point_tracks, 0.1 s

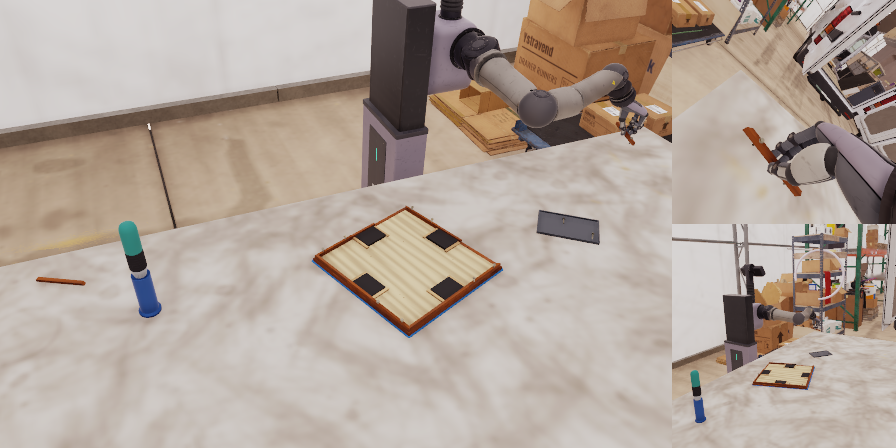R 831 -265 1678, 0 79 62, 100 -5 7, 2, tips 13 33 105, 21 48 106, 6 47 105, -9 36 48. Base. Camera 914, 0 -79 -61
0: (638.6, 91.7, 1.604)
1: (621.4, 130.6, 1.677)
2: (628.7, 130.3, 1.679)
3: (0.013, 0.033, 0.105)
4: (0.021, 0.048, 0.106)
5: (0.006, 0.047, 0.105)
6: (-0.009, 0.036, 0.048)
base: (0.000, 0.000, 0.000)

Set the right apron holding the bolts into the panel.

0: (640.3, 93.5, 1.596)
1: (622.9, 132.0, 1.672)
2: (630.5, 132.6, 1.669)
3: (0.015, 0.042, 0.102)
4: (0.020, 0.044, 0.104)
5: (0.005, 0.043, 0.103)
6: (-0.009, 0.035, 0.048)
